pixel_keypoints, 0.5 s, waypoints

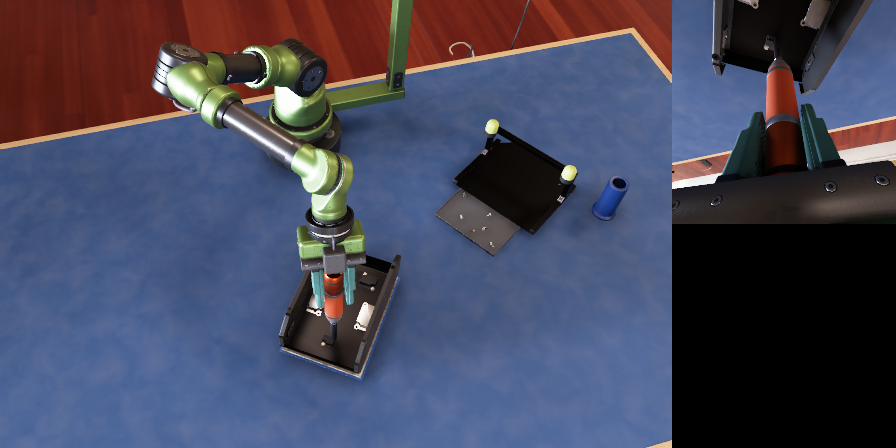R -3 110 1019, 4 82 57, 99 -11 9, 35. Camera 1086, 0 -57 -82

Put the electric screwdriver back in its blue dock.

R494505491491600493503598490
